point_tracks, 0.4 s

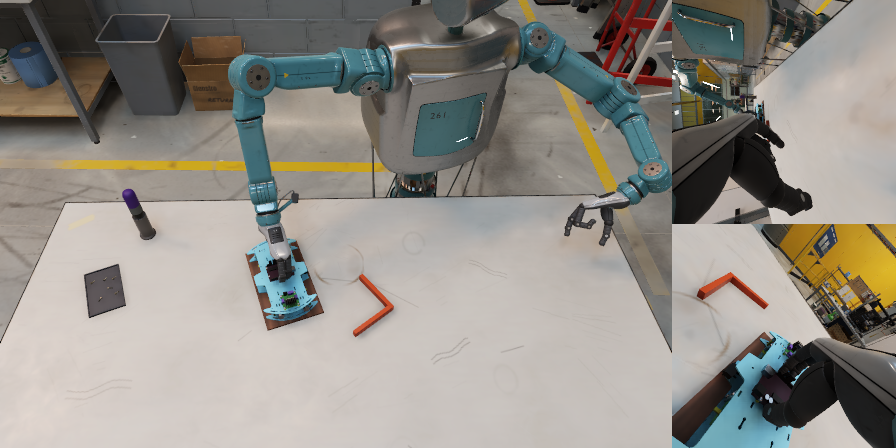R -148 116 1310, -6 67 74, 33 71 -62, 46, tips 15 17 124, 21 78 126, 4 79 125. L 673 33 1303, -23 95 21, 93 27 -24, 50, tips 15 -2 124, 15 -91 125, 7 -44 74. Base. Camera 1148, -1 -64 -77
0: (279.6, 237.2, 1.222)
1: (277.3, 256.6, 1.331)
2: (283.7, 275.3, 1.290)
3: (0.015, 0.017, 0.124)
4: (0.021, 0.078, 0.126)
5: (0.004, 0.079, 0.125)
10: (599.2, 192.4, 1.279)
11: (597.9, 238.9, 1.295)
12: (570.5, 231.7, 1.312)
13: (0.015, -0.002, 0.124)
14: (0.015, -0.091, 0.125)
15: (0.007, -0.044, 0.074)
base: (0.000, 0.000, 0.000)

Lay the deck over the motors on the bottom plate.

0: (280.1, 237.2, 1.222)
1: (278.5, 258.6, 1.326)
2: (283.5, 273.2, 1.295)
3: (0.016, 0.028, 0.123)
4: (0.021, 0.072, 0.125)
5: (0.004, 0.076, 0.125)
10: (599.3, 192.5, 1.279)
11: (598.0, 239.0, 1.295)
12: (570.5, 231.7, 1.312)
